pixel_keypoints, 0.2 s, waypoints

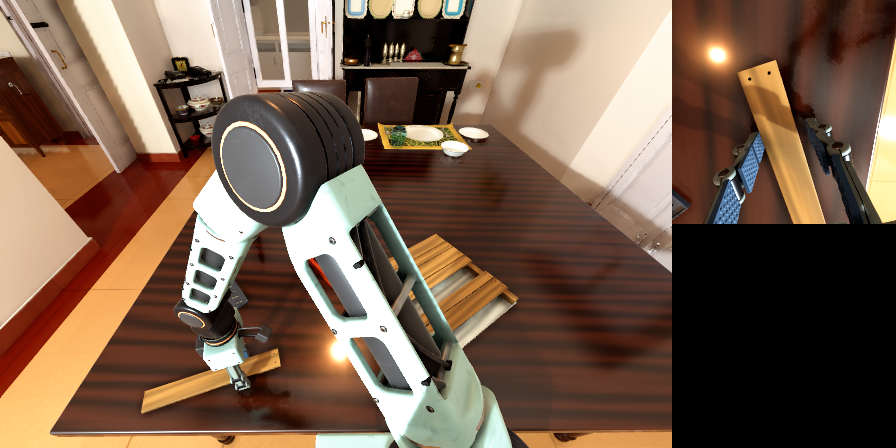R -222 343 625, 0 76 66, 29 63 -72, 56. Base. Camera 690, 0 -76 -66

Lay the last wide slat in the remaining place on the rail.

R393677496406686501407740493 B500500500
